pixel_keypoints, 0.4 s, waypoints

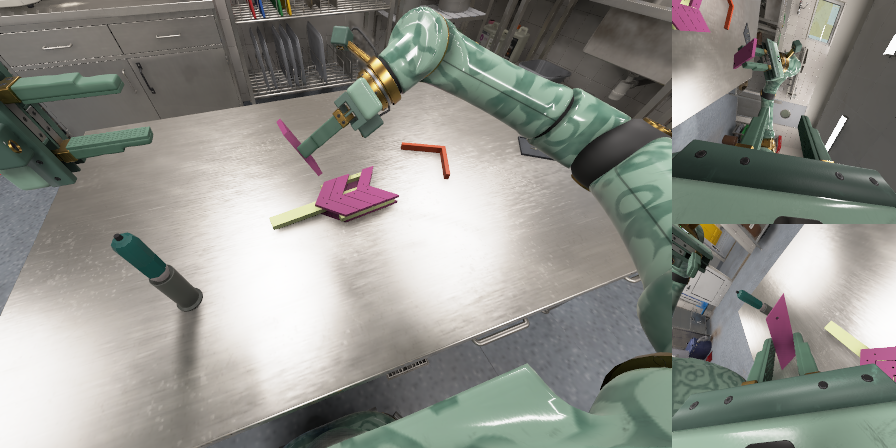R -44 -124 412, -78 56 29, 3 -42 91, 27. L -213 -112 259, 95 -23 20, 1 -63 -77, 42. Base. Head -18 52. Camera 495, 0 -62 -79

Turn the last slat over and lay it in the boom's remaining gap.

R528317626492406719490396640 L145362500267283499306374499 B500500500 E501500
